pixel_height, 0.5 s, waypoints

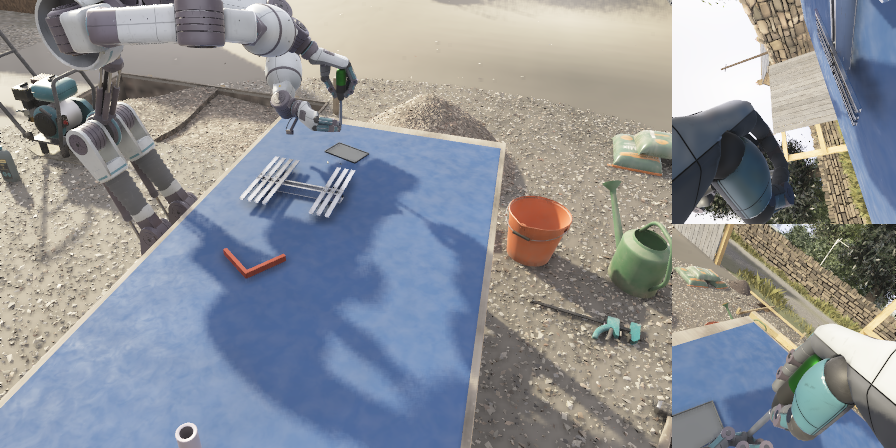R 27 677 1693, 20 98 0, 98 -20 -1, 17, tips 21 38 153, 34 74 154, 9 76 154. L 33 808 1690, 98 18 -4, -1 27 96, 0, tips 24 -49 133, 28 -64 135, 9 -54 84. Base. Camera 968, 1 59 81, 100 -2 0

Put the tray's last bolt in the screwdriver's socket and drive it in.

R340090293499522500485t504530489i497487495m500484492 L341126162500500500500t501498499i501503498m500500501 B500500500
